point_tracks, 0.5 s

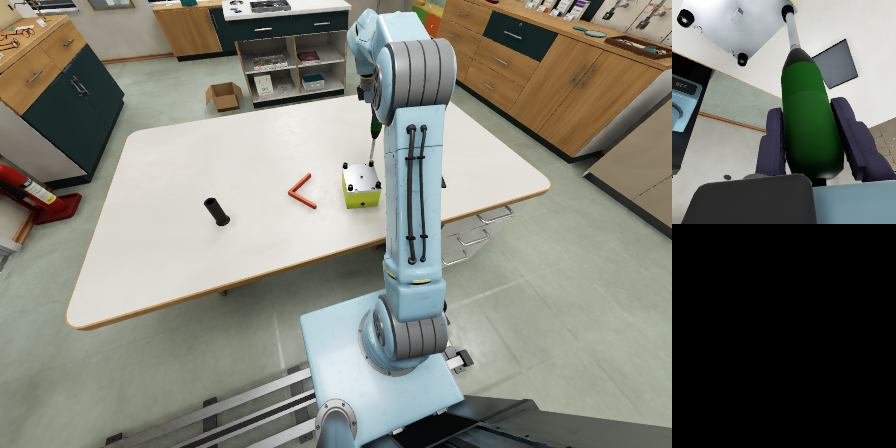R 123 -319 674, 24 64 73, 38 -75 54, 36. Base. Camera 1408, 0 -58 -82
0: (370.8, 71.6, 0.587)
1: (373.1, 121.6, 0.659)
2: (378.4, 112.3, 0.689)
base: (0.000, 0.000, 0.000)

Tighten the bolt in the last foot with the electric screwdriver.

0: (371.6, 72.1, 0.591)
1: (374.0, 119.5, 0.670)
2: (377.3, 116.6, 0.679)
